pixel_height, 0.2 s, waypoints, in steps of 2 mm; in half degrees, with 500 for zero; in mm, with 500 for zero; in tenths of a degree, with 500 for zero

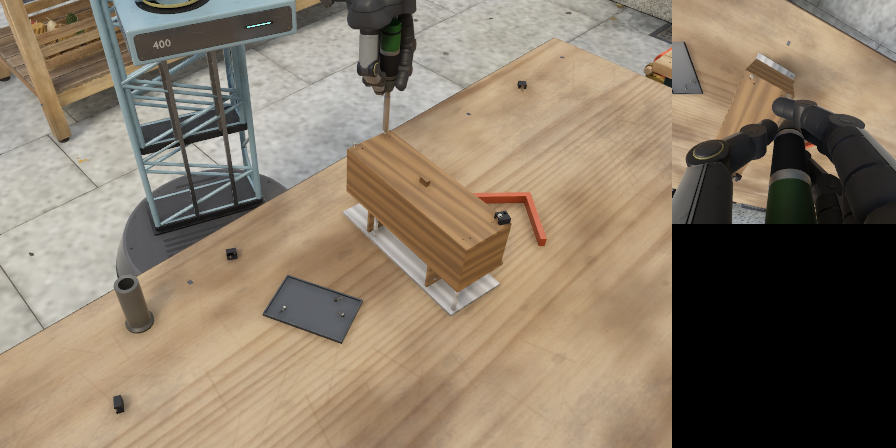R 83 592 958, 13 99 -7, 46 0 89, 23, tips 0 -19 176, 30 -4 174, 0 28 178, -30 0 177. Base. Camera 1638, 0 71 71, 100 0 0

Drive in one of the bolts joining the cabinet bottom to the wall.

R383076522500500500485t500515494i500500500m500478493r500499500 B500500500
